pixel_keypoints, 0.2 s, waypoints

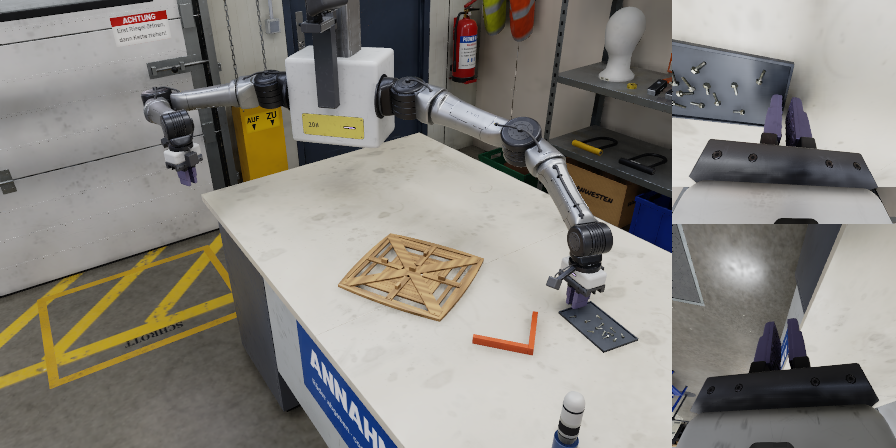R -440 -133 1657, 6 86 51, 60 -44 67, 13. L 581 184 1338, 6 86 51, -34 -46 82, 9. Base. Camera 896, -6 -86 -51

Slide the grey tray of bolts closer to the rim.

R344376500 L747555503733609505743622500 B500500500
